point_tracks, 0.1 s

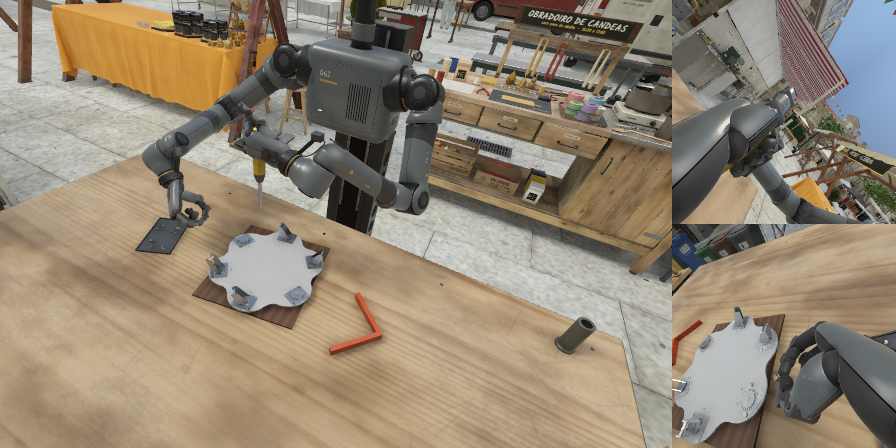R -365 -12 916, 79 50 36, -29 82 -49, 0, tips 17 40 107, 24 53 108, 6 44 68, -13 42 61. L -195 -252 795, -29 -74 60, 91 -1 42, 0, tips 70 -93 79, 24 -39 73, 6 -38 71, -13 -35 67. Camera 690, 11 -77 -63
0: (164.6, 196.2, 0.873)
1: (207.8, 215.8, 0.921)
2: (204.3, 221.5, 0.911)
3: (0.017, 0.040, 0.107)
4: (0.024, 0.053, 0.108)
5: (0.006, 0.044, 0.068)
6: (-0.013, 0.042, 0.061)
10: (263.1, 149.9, 0.723)
11: (259.6, 120.9, 0.800)
12: (251.3, 119.9, 0.791)
13: (0.070, -0.093, 0.079)
14: (0.024, -0.039, 0.073)
15: (0.006, -0.038, 0.071)
16: (-0.013, -0.035, 0.067)

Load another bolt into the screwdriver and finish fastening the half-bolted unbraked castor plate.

0: (176.9, 200.3, 0.893)
1: (220.5, 214.7, 0.920)
2: (217.4, 220.7, 0.911)
3: (0.018, 0.042, 0.106)
4: (0.024, 0.050, 0.106)
6: (-0.014, 0.042, 0.060)
10: (255.5, 146.7, 0.712)
11: (252.8, 117.7, 0.790)
12: (244.4, 116.7, 0.781)
13: (0.067, -0.095, 0.079)
14: (0.024, -0.041, 0.069)
15: (0.006, -0.041, 0.066)
16: (-0.013, -0.037, 0.062)
